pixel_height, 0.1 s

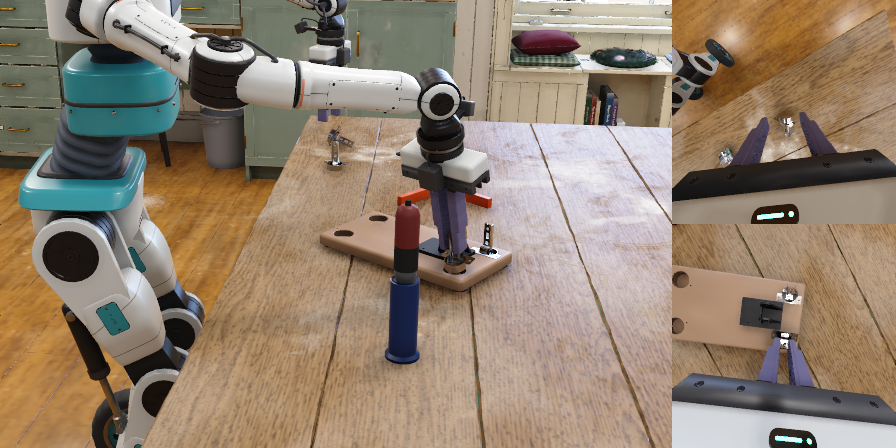R 189 545 1317, 17 96 21, 75 1 -66, 15. L -10 543 2112, 0 100 0, 45 0 89, 58. Base. Camera 619, 0 36 93, 100 -1 0

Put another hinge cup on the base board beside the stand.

R451244070500500500486 L329112077 B500500500
